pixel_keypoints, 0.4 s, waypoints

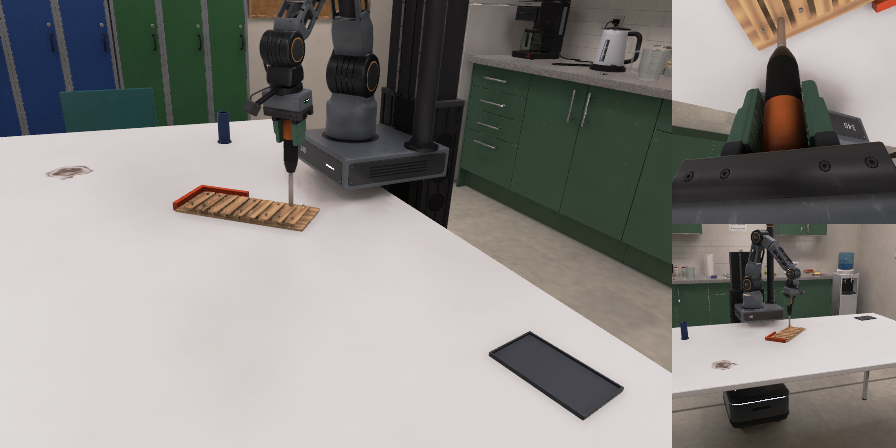R -100 -194 1118, 4 85 53, -87 -23 43, 33. Base. Camera 469, 3 -91 -41

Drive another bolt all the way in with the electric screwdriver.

R449292503458372509450370496 B500500500
